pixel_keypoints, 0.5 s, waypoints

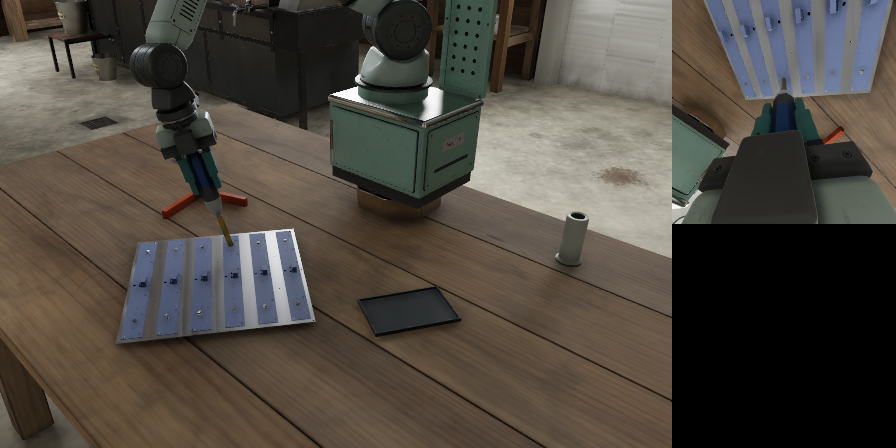R -240 -75 1094, 25 84 49, -95 30 -3, 31. Camera 609, 0 -88 -48

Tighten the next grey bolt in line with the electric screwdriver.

R315365503358441499349449502
